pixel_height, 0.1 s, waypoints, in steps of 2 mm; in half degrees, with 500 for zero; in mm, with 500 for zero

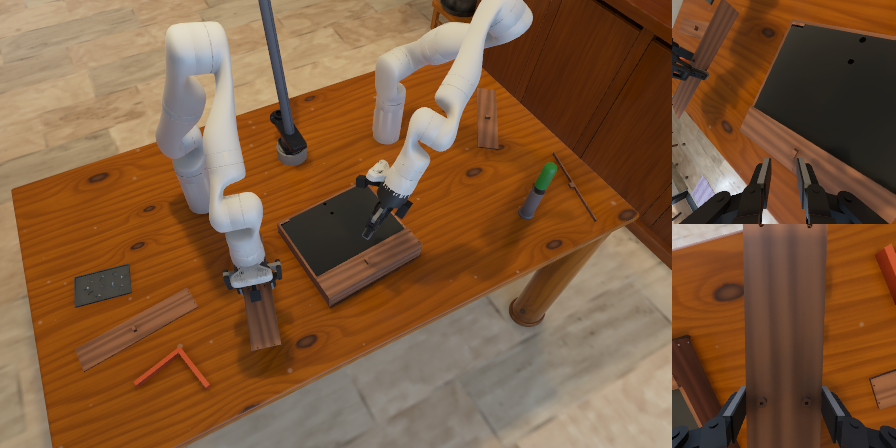R -193 1085 577, 0 100 0, -97 0 -23, 69. L 98 1024 714, -38 90 -22, 44 39 81, 27. Camera 1966, 0 82 58, 100 -1 0

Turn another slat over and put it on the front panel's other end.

R263259480501484500490 L374210489500463555500
